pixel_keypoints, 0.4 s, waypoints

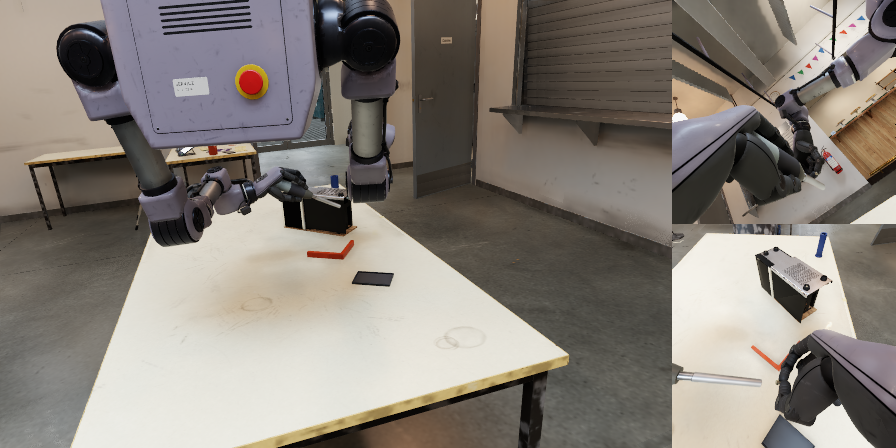R 43 -72 1327, -38 92 -9, 0 9 100, 0, tips 16 41 108, 21 52 109, 5 44 65, -12 42 58, -28 39 53. L -101 -102 1268, 87 28 40, -39 89 23, 25, tips 14 -18 124, 21 -57 126, 5 -58 125, -12 -43 56, -28 -40 50. Base. Camera 591, -7 -94 -33

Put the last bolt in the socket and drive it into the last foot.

R527411500t501502499i500496497m500500500r500500500l500500501 L427428500463453499467440502t505455482i498525488m500518489r500500499l500500500 B450482518
